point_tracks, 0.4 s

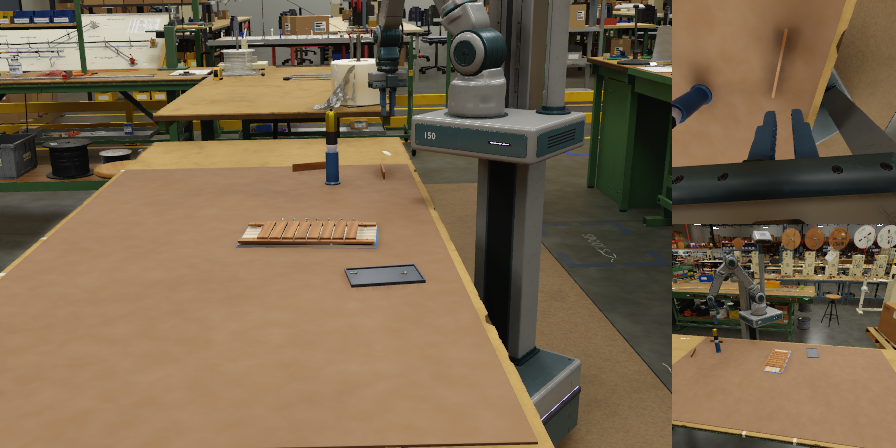R 158 -342 2360, 2 96 28, 95 -11 29, 15. Base. Camera 547, -2 -96 -28
0: (386.7, 70.4, 2.326)
1: (381.4, 110.8, 2.355)
2: (392.2, 110.1, 2.365)
base: (0.000, 0.000, 0.000)

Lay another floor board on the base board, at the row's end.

0: (383.7, 99.5, 2.363)
1: (377.9, 138.6, 2.396)
2: (389.2, 138.3, 2.398)
